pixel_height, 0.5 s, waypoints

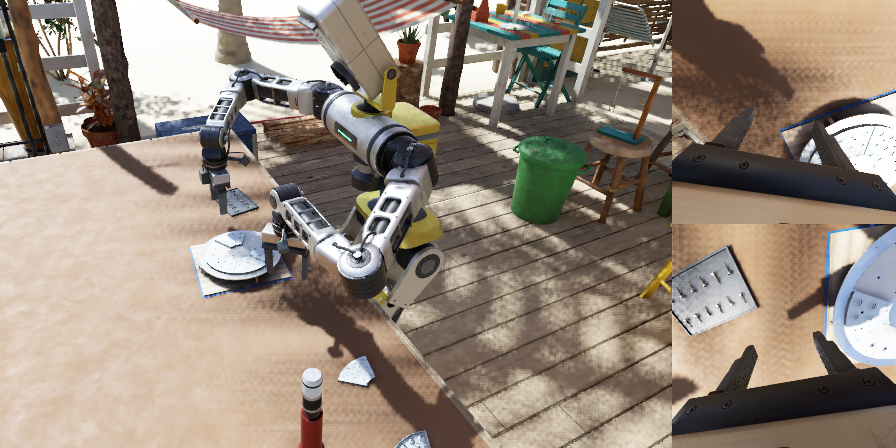R -313 789 1275, -1 100 0, 46 1 -89, 78. L -91 807 993, 0 100 -1, -97 0 24, 80. Base. Camera 873, 2 55 83, 100 -4 0

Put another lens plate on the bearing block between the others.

R218202084500500500500 L332318068501536499500 B500500500
